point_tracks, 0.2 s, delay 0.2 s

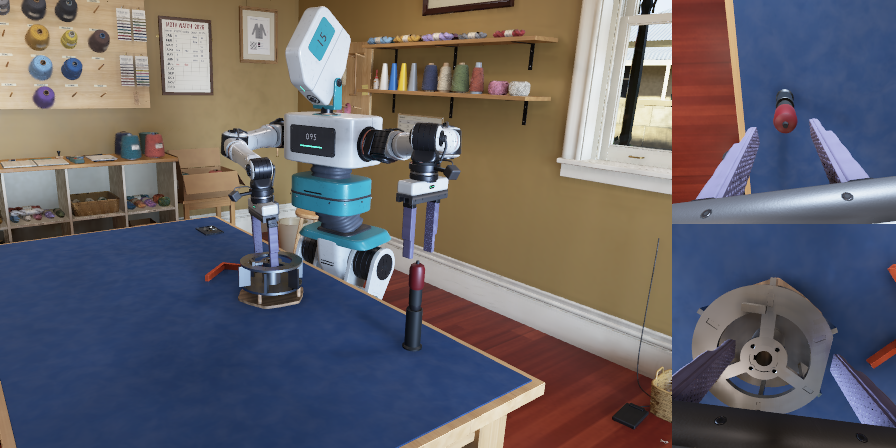R -206 93 1590, 3 96 29, -45 -25 86, 124. L 191 59 1252, -3 96 26, -73 16 -66, 66. Base. Camera 622, 3 -97 -26
0: (262.2, 215.3, 1.555)
1: (273.7, 262.0, 1.528)
2: (256.9, 247.5, 1.651)
10: (421.3, 197.9, 1.221)
11: (405.7, 252.0, 1.224)
12: (429.0, 245.0, 1.281)
base: (0.000, 0.000, 0.000)

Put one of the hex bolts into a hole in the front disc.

0: (258.1, 203.3, 1.558)
1: (267.0, 247.7, 1.548)
2: (255.2, 237.9, 1.637)
10: (421.2, 197.8, 1.221)
11: (405.7, 252.0, 1.224)
12: (429.0, 245.0, 1.281)
